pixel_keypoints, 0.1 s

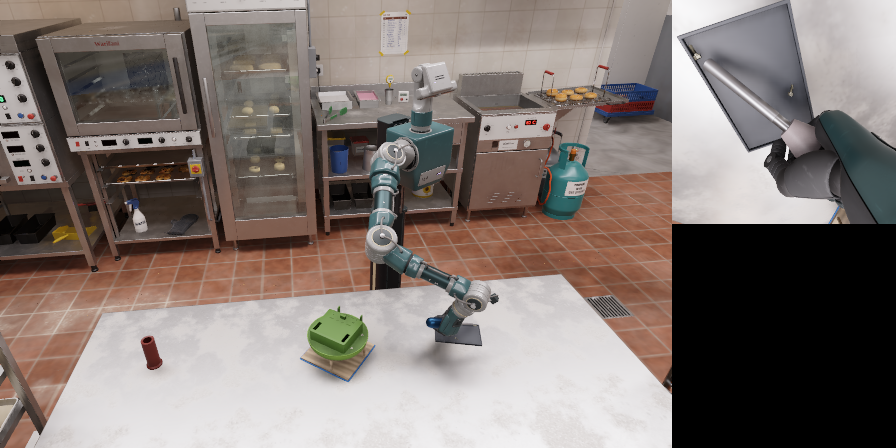R 328 313 1490, -48 -1 88, -1 100 0, 0, tips 35 63 103, 20 36 69, 5 35 69, -9 31 65, -22 30 63. Base. Camera 1069, -2 -87 -50

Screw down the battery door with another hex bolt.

R618650507596631511596639512t499502499i500510486m499512491r499513489l501510485
